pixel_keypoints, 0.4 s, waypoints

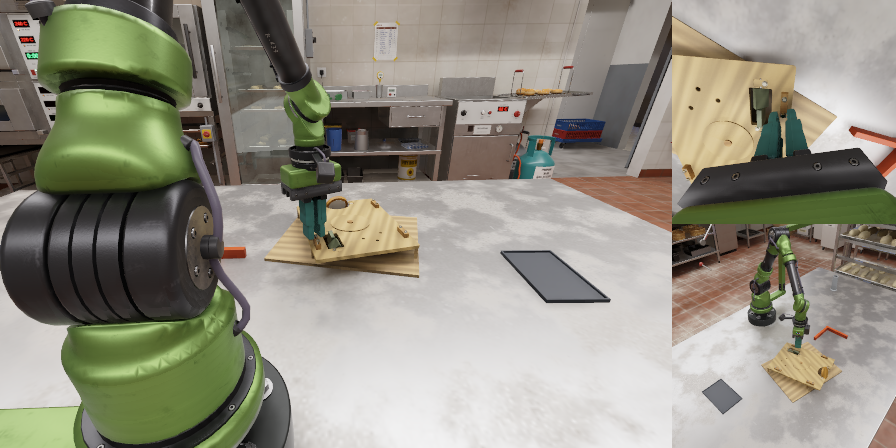R -41 11 577, 2 90 43, -87 22 -44, 11. Camera 314, -1 -90 -43

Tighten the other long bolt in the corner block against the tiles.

R473413496480503506471513485
